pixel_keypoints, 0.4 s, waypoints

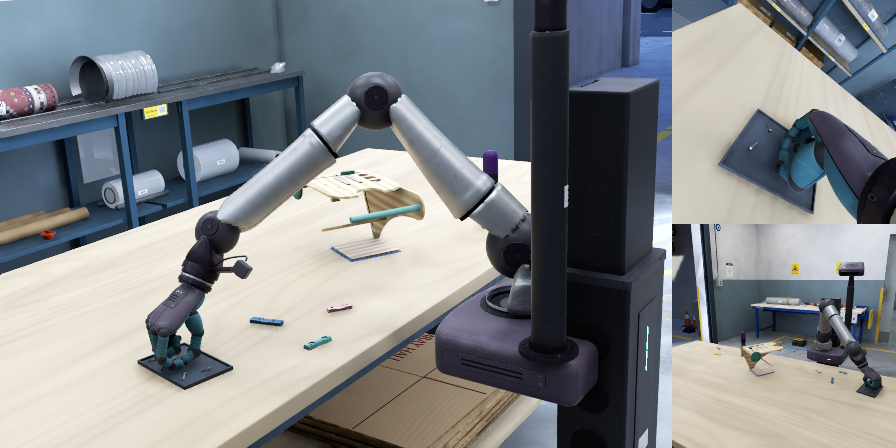R -260 242 1432, 7 96 28, -73 24 -64, 0, tips 18 39 106, 19 52 108, 6 44 70, -10 41 62, -21 40 56. Base. Camera 622, -6 -96 -28

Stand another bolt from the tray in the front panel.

R335597496349694496339700496t501508497i502493496m500500500r500500499l500500499 B500500500
